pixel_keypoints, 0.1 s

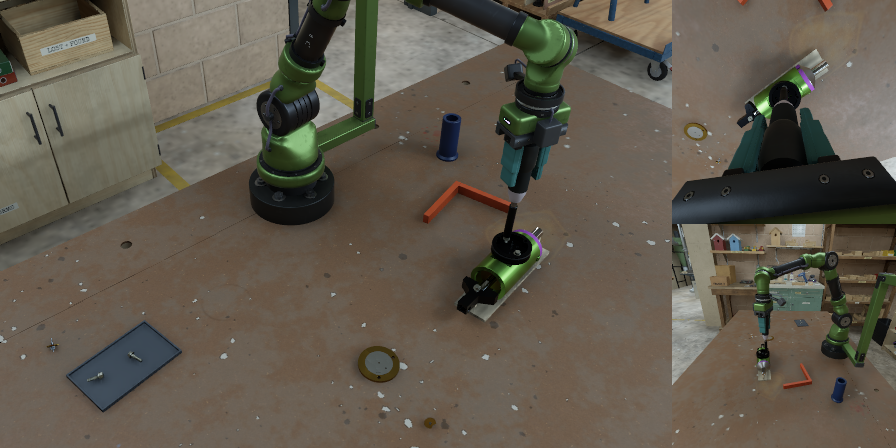R 294 -81 1088, 0 76 65, 92 -25 30, 38. Camera 871, 0 -76 -65

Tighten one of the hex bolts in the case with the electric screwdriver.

R698326501670428503695419500
